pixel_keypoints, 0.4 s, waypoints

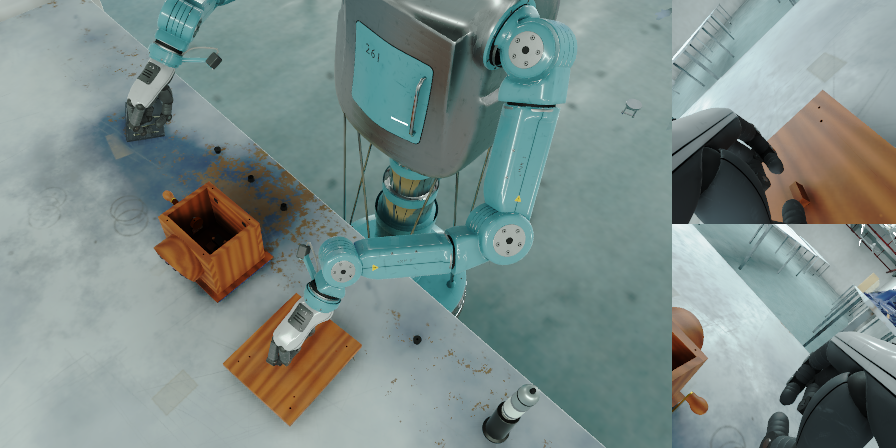R -364 -186 1130, -12 70 70, -59 52 -62, 3, tips 18 34 107, 18 60 108, 6 43 74. L -80 236 1057, -3 62 79, 65 -59 49, 17, tips 17 -24 107, 17 -69 108, 6 -44 74. Base. Camera 1042, 1 -59 -80

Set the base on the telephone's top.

R311281500321357498314362502t500500500i500500500m500500500 L456649516464682515449705513t500499500i499500500m500500500
